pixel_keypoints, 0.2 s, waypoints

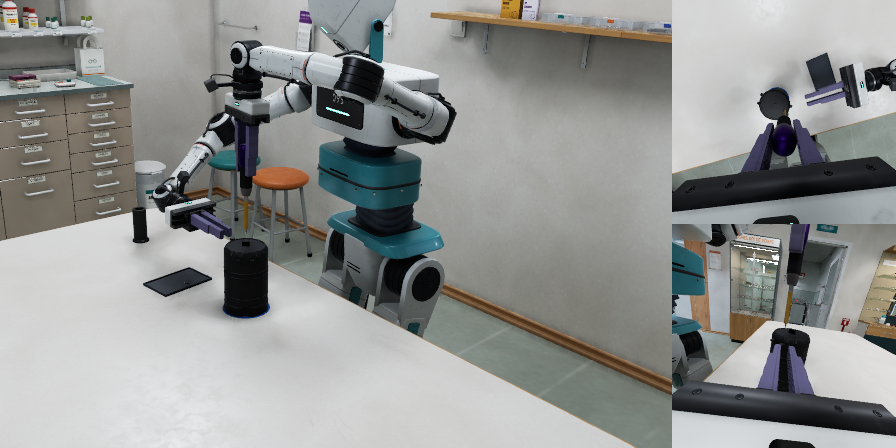R -281 20 1776, 70 34 -63, -71 22 -67, 13. L -208 -129 1654, -6 94 34, -57 -31 76, 35. Base. Camera 805, 4 -94 -35

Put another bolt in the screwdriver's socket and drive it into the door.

R360486500 L410347502408420494412423510 B500500500
